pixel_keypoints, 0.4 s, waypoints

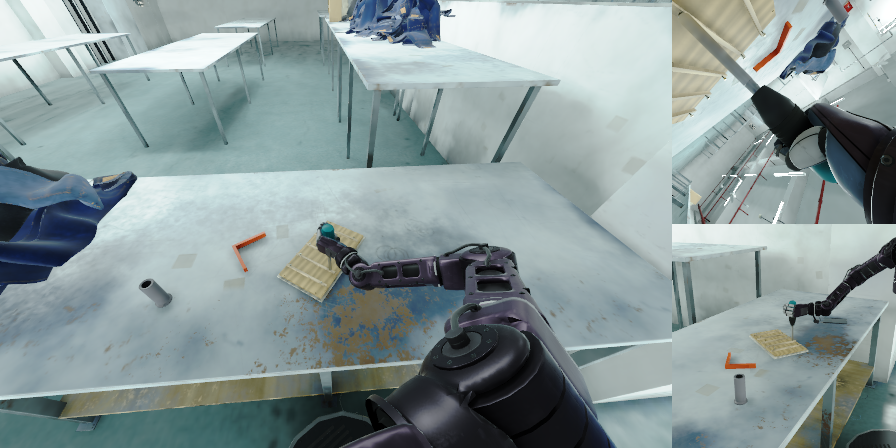R -22 18 715, 1 -72 70, -100 5 7, 0, tips 14 38 101, 17 44 103, 4 39 102, -10 43 102, -23 50 91. Base. Head -34 44. Camera 694, 0 -71 -70

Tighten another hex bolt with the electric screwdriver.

R490556502495508502489509502t504518491i500483490m500499499r500501500l501498500 B500500500
